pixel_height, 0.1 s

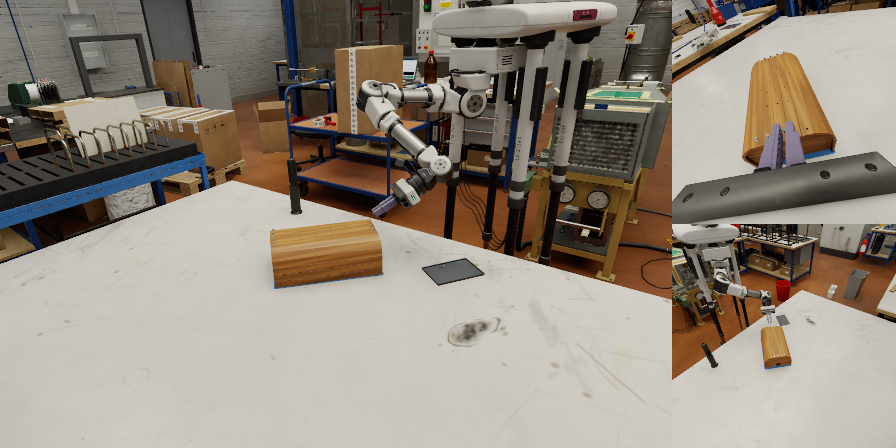R 95 506 1151, -86 50 -14, -13 5 99, 6. Base. Camera 661, -2 42 90, 100 5 0

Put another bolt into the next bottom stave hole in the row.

R372212149504499507494
